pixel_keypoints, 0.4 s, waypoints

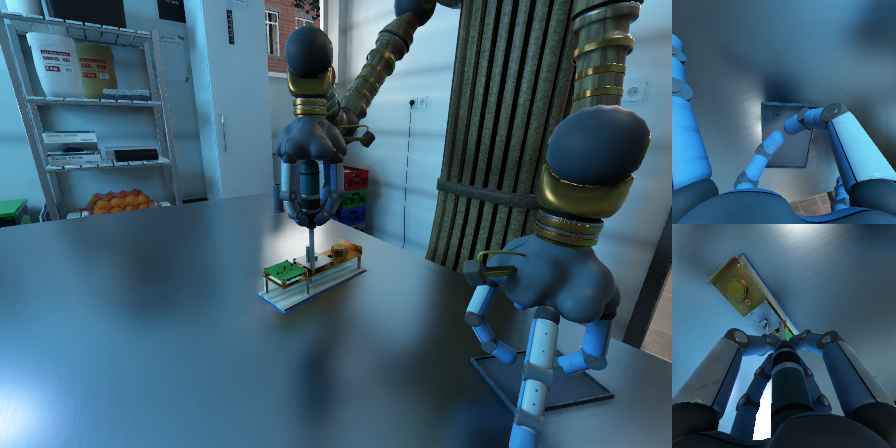R -47 -17 600, -1 96 26, -56 21 -80, 24, tips 0 -20 177, 21 2 178, -2 24 178, -22 0 177. L 242 187 410, -8 94 32, -86 -23 45, 8, tips 0 13 163, 146 0 157, 0 -14 163, -146 0 157. Base. Camera 345, 1 -95 -32

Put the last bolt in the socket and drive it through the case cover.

R474394502480485494470491514t502527482i461501471m499461472r538501472 L708595502671708494690716511t500500499i500500500m500500500r500500500
